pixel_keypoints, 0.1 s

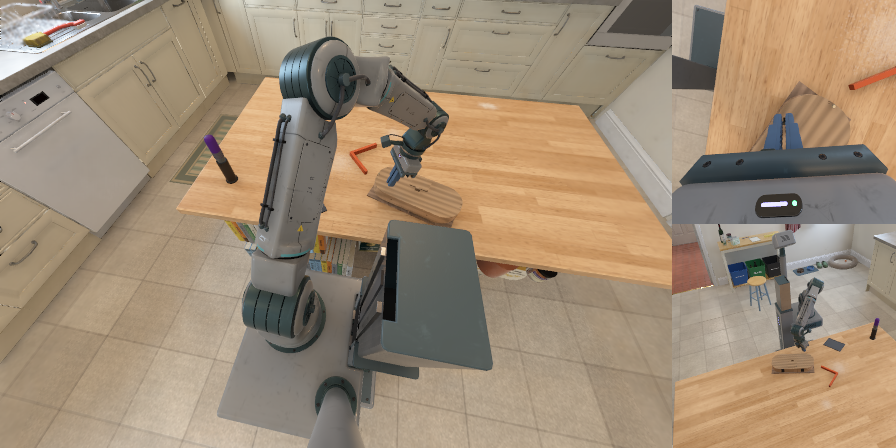R 185 -142 748, -24 54 81, -16 -84 52, 5. Base. Head -80 58. Camera 668, 0 -53 -85

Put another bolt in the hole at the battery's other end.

R583392492571437503569433496 B500500500 E501500
